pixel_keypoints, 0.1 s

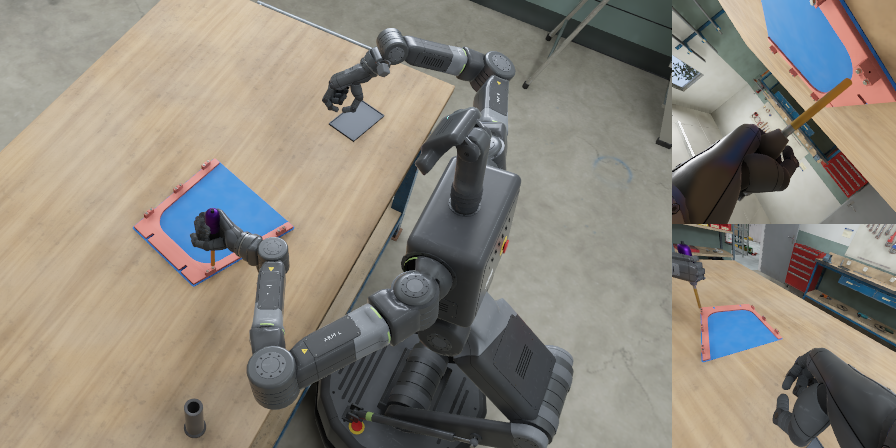R 10 -292 2003, -14 83 55, -99 -14 -4, 0, tips 18 36 107, 18 58 108, 6 43 74, -10 40 66, -22 39 59. L -344 26 1742, -99 9 -9, 13 72 -68, 0, tips 36 -63 103, 20 -36 71, 5 -34 71, -9 -30 66, -21 -29 65. Base. Camera 1631, 12 -58 -80

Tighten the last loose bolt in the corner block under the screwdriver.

R510270500t500500499i500500500m500500500r500500500l500500500 L402511504350522504350513504t499498499i502492484m500491486r499488489l500490481 B500500500
